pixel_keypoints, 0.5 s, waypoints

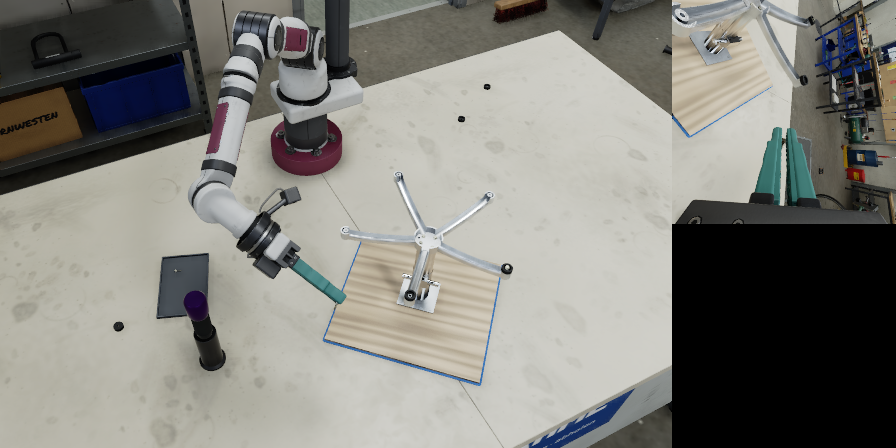R 0 112 973, 76 61 23, 30 -2 -95, 5. Camera 1014, 0 -66 -75

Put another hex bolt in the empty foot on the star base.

R469546494536604467533614472
